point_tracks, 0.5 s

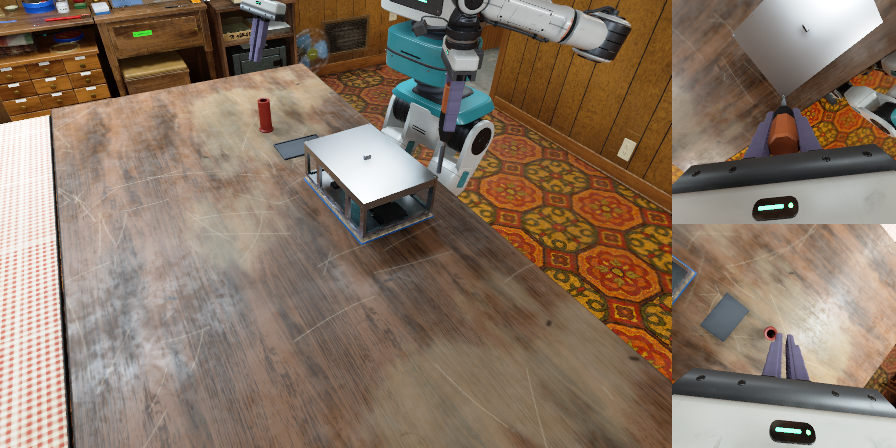R -245 -507 1403, -24 85 47, -84 -43 34, 8. L 248 -229 1025, 0 76 65, 1 -65 76, 34. Base. Camera 1522, 0 -76 -65
0: (260.9, 14.1, 1.347)
1: (257.9, 57.4, 1.399)
2: (250.8, 54.6, 1.408)
10: (456.1, 66.7, 0.947)
11: (444.8, 114.1, 1.046)
12: (449.0, 125.7, 1.004)
base: (0.000, 0.000, 0.000)

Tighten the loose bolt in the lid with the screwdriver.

0: (260.9, 14.0, 1.347)
1: (258.0, 57.4, 1.398)
2: (250.7, 54.5, 1.408)
10: (452.8, 68.6, 0.950)
11: (442.2, 116.9, 1.044)
12: (445.5, 126.3, 1.011)
